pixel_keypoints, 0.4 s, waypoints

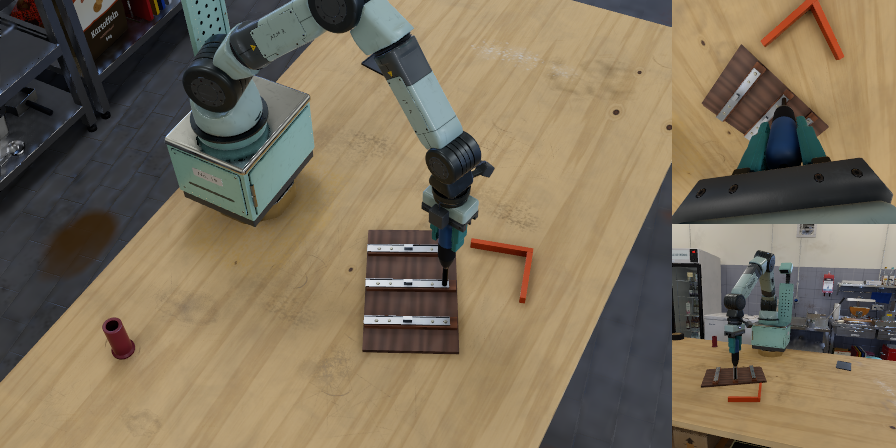R 216 26 1643, 6 63 77, 76 47 -45, 36. Camera 1465, -6 -64 -77

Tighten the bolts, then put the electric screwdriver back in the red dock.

R613459502600511500620528503
